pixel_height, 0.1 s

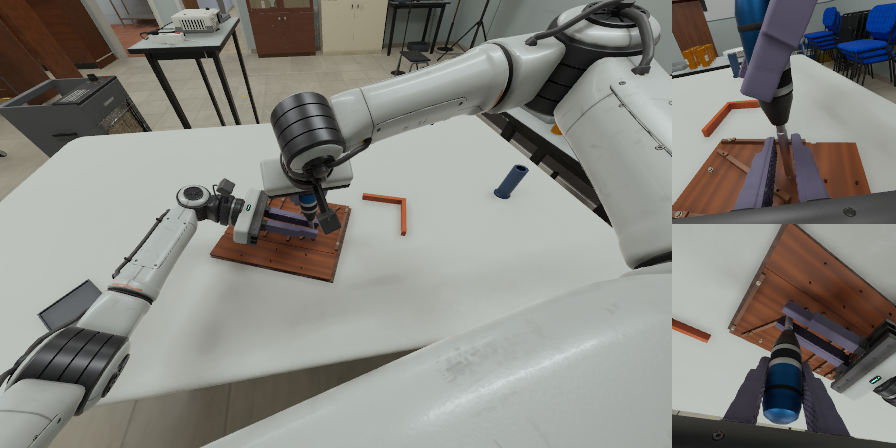R -61 333 352, -13 84 53, -97 0 -22, 37. L -56 426 341, 94 34 0, 0 1 -100, 20. Base. Head -20 50. Camera 492, 0 77 64, 100 0 0

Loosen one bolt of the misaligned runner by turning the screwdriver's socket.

R307196160500500500490 L312228065499502500500 B500500500
